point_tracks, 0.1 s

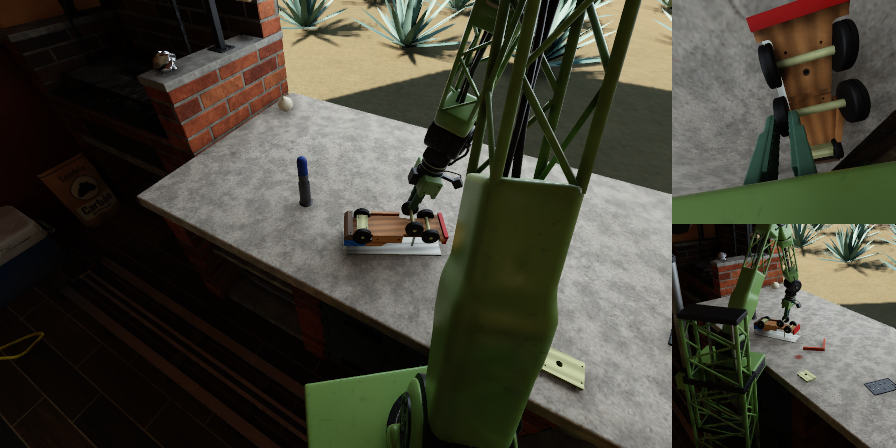R 221 -50 879, -19 66 73, -2 74 -67, 13. Base. Head -8 48. Camera 739, 0 -67 -74
0: (426.7, 174.5, 0.791)
1: (409.0, 202.1, 0.890)
2: (410.7, 210.0, 0.868)
base: (0.000, 0.000, 0.000)
head: (-0.138, 0.838)

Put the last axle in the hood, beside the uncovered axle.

0: (426.7, 176.0, 0.795)
1: (409.3, 204.5, 0.890)
2: (410.3, 209.4, 0.877)
head: (-0.136, 0.838)
